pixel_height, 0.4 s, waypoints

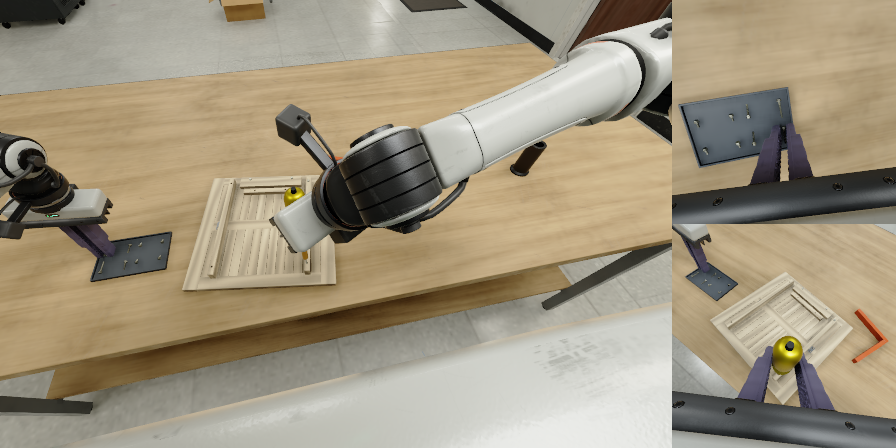R -62 359 263, -40 80 44, 75 0 67, 32. L -502 523 299, -14 99 -3, -97 -14 -19, 9. Base. Head -12 55. Camera 540, 0 82 57, 100 0 0

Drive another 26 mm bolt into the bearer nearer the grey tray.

R297218181500500500468 L104249016500500500497 B500500500
